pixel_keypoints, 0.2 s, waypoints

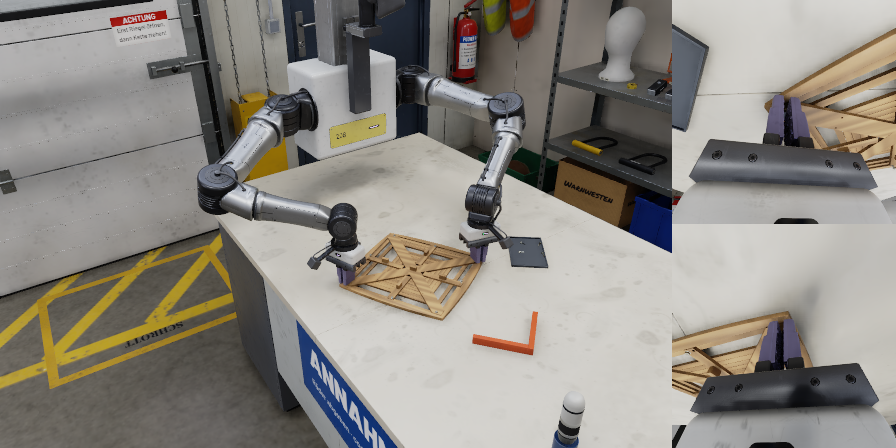R 29 142 1475, 6 86 51, -76 -29 58, 5. L 390 87 1523, 6 86 51, -96 20 -21, 6. Base. Camera 896, -6 -86 -51

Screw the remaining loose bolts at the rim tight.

R507521500512583496508573504 L643490500637546503643547497 B500500500
